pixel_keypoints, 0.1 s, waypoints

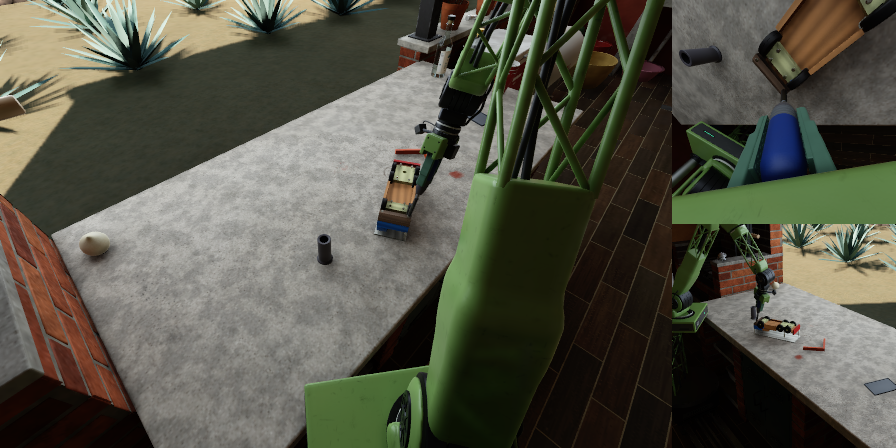R 243 -112 830, -23 82 52, 66 -26 71, 33. Base. Head -8 48. Camera 739, 0 -67 -74

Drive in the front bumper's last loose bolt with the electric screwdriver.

R604369487585432504589431476 B500500500 E505500
